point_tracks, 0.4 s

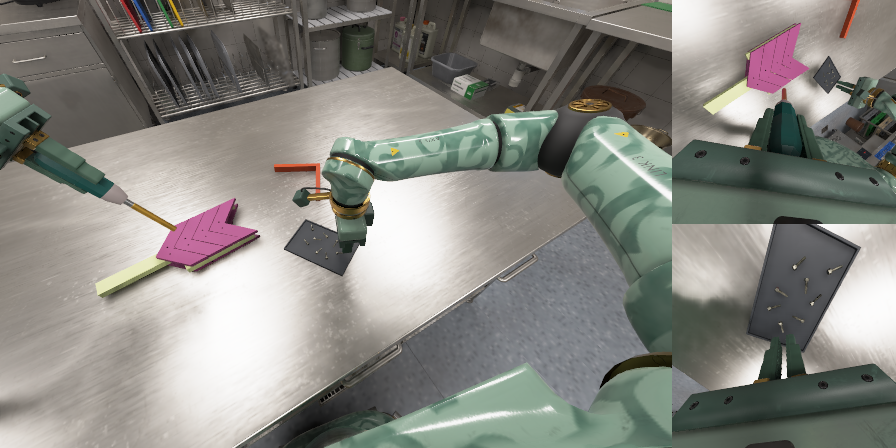R 23 44 551, -1 62 78, -12 -78 62, 8. L -388 -69 401, 53 55 65, 85 -31 -43, 30. Base. Head -18 52. Camera 498, 0 -62 -79
0: (348.1, 205.7, 0.457)
1: (346.5, 249.0, 0.542)
2: (344.6, 238.2, 0.560)
10: (-25.0, 115.5, 0.323)
11: (92.8, 172.4, 0.390)
12: (78.8, 184.8, 0.411)
base: (0.000, 0.000, 0.000)
head: (-0.321, 0.906)

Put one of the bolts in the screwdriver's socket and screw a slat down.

0: (346.0, 209.2, 0.463)
1: (344.8, 251.7, 0.548)
2: (342.9, 240.5, 0.566)
10: (-25.9, 114.9, 0.322)
11: (88.0, 175.9, 0.395)
12: (82.3, 180.9, 0.404)
head: (-0.319, 0.906)
